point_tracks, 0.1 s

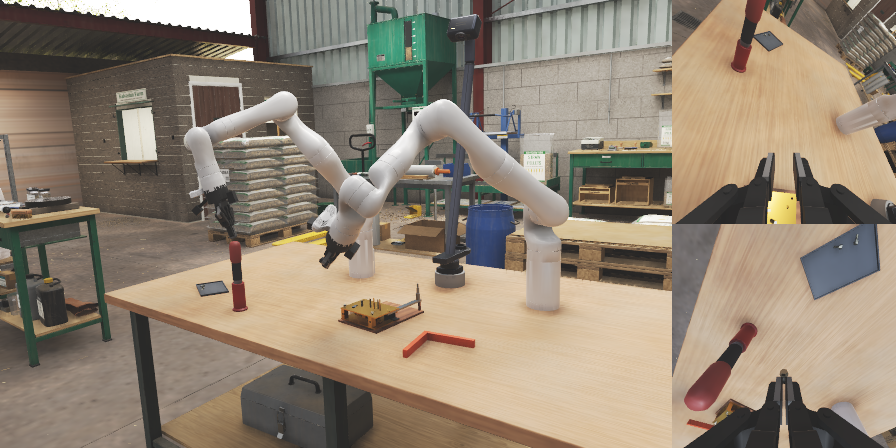R -340 21 1719, 33 93 12, 8 -16 98, 3. L -17 97 1467, -25 52 82, 52 -64 56, 20. Camera 1297, -5 -98 -18
0: (216.8, 194.7, 1.704)
1: (229.2, 230.1, 1.707)
2: (231.2, 228.9, 1.730)
10: (339.8, 236.5, 1.369)
11: (332.5, 253.2, 1.479)
12: (324.8, 262.9, 1.456)

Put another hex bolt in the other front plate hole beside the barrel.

0: (225.2, 195.8, 1.678)
1: (240.9, 230.5, 1.681)
2: (240.8, 230.2, 1.700)
10: (339.8, 236.4, 1.369)
11: (332.5, 253.1, 1.479)
12: (324.8, 262.9, 1.456)
